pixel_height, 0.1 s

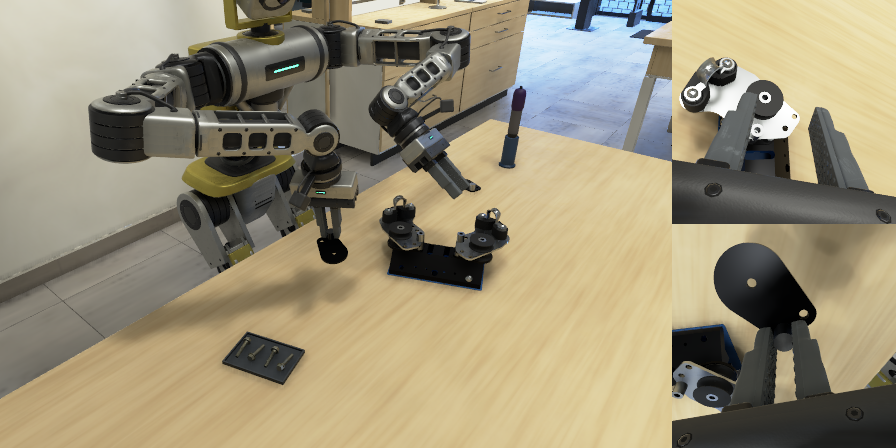R -11 508 830, 10 98 17, -97 6 22, 14. L 234 452 893, 64 63 -44, -48 -13 -87, 41. Base. Camera 638, 0 51 86, 100 0 0

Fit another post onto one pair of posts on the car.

R340212166527504486486 L454175210489527513510
